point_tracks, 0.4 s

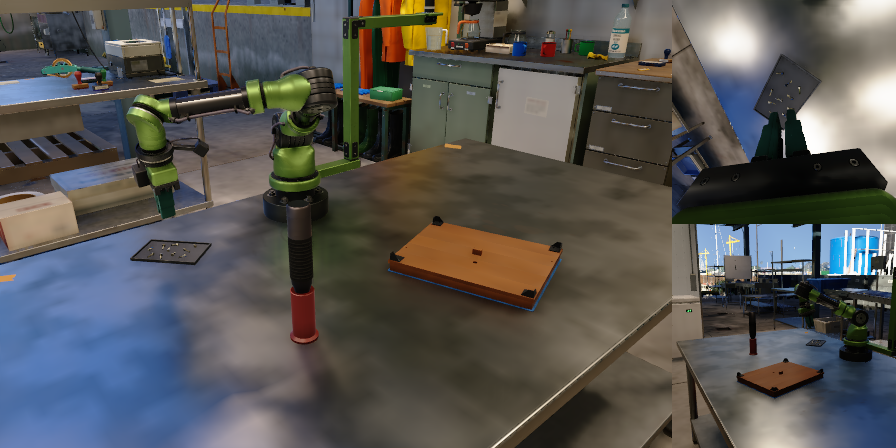R -352 -31 1108, -5 77 64, 53 57 -63, 11. Camera 534, -2 -91 -40
0: (155.6, 159.2, 1.031)
1: (162.8, 203.9, 1.117)
2: (167.6, 212.0, 1.098)

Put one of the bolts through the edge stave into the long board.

0: (166.7, 163.4, 1.051)
1: (174.6, 205.0, 1.142)
2: (172.0, 214.4, 1.120)
